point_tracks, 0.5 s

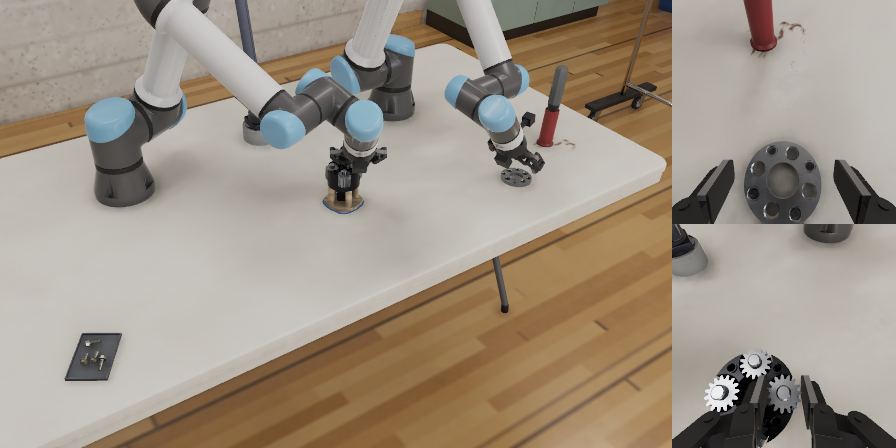R 49 -149 1601, -3 21 98, 100 -1 3, 31. L 481 -161 1744, 43 33 84, 74 42 -54, 85. Camera 985, 1 -79 -61
0: (358.7, 144.6, 1.484)
1: (344.8, 161.0, 1.600)
2: (366.1, 161.0, 1.602)
10: (509.3, 141.5, 1.643)
11: (536.8, 168.9, 1.716)
12: (501.2, 154.2, 1.772)

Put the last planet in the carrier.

0: (358.4, 147.3, 1.488)
1: (347.1, 163.5, 1.605)
2: (363.5, 163.5, 1.606)
10: (509.3, 141.4, 1.643)
11: (536.8, 168.9, 1.716)
12: (501.2, 154.2, 1.772)
